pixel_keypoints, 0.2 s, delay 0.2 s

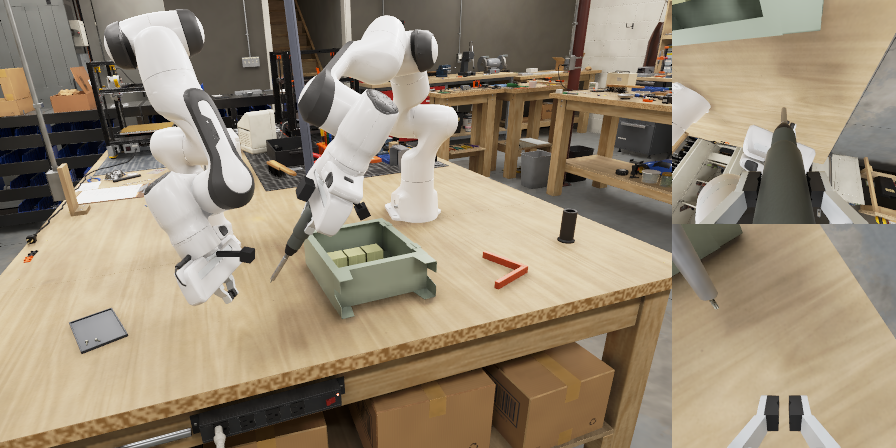R -231 153 972, 47 85 24, -23 38 -90, 8. L -56 -7 916, -50 76 42, 18 56 -81, 37. Camera 582, -5 -93 -37

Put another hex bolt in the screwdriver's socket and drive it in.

R352541483388603485377617483 L507365557499452556494440549
